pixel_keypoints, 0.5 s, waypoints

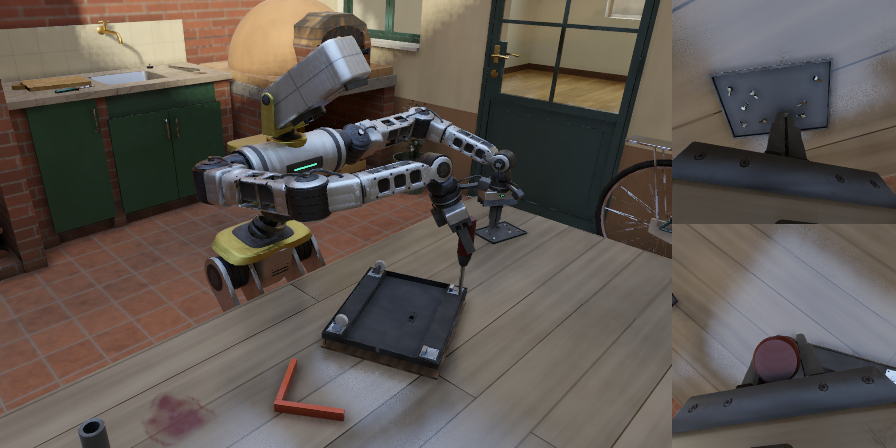R 303 45 1233, 44 80 42, 7 43 -90, 35. L 500 1 1691, -1 91 42, -98 7 -17, 2. Base. Camera 748, 1 -90 -43

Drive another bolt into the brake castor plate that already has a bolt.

R599438487619488488623504497 L655446466643503453647504451 B500500500
